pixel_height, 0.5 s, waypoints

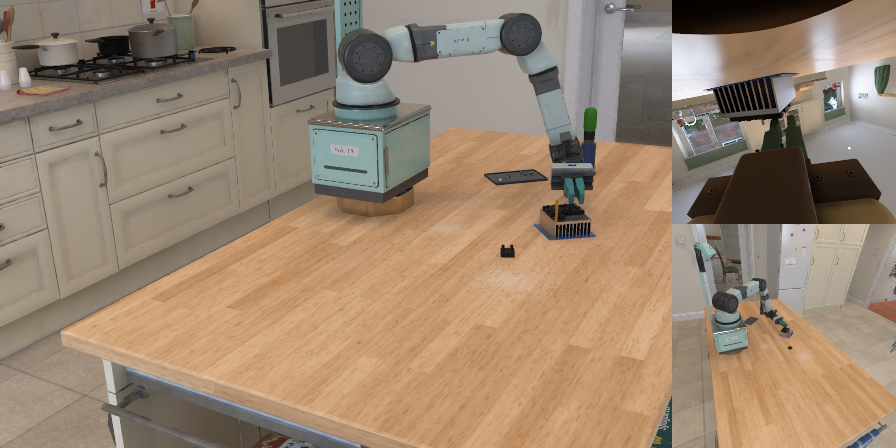R 520 573 1711, -15 19 -97, 99 0 -16, 10. Camera 642, -1 34 94, 100 4 0

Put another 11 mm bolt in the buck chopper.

R568178100518503497504
